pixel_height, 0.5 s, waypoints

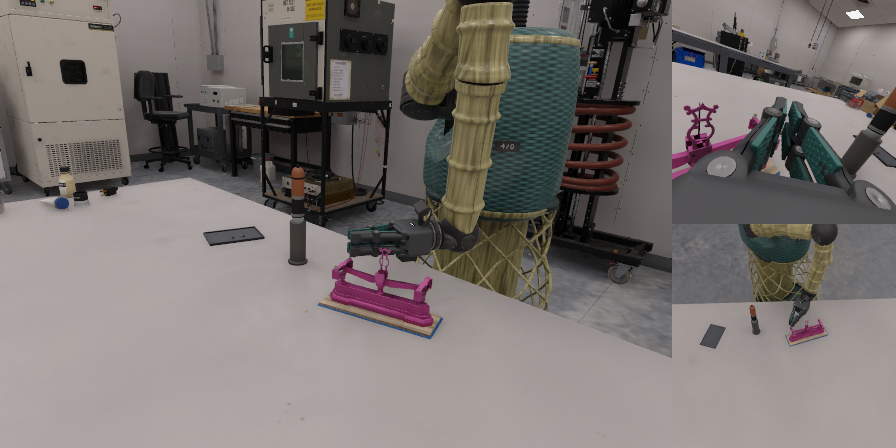R 52 312 820, -96 1 -29, -29 -3 96, 6. Camera 429, 1 32 95, 100 -3 0

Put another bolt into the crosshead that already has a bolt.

R356242114499501499498
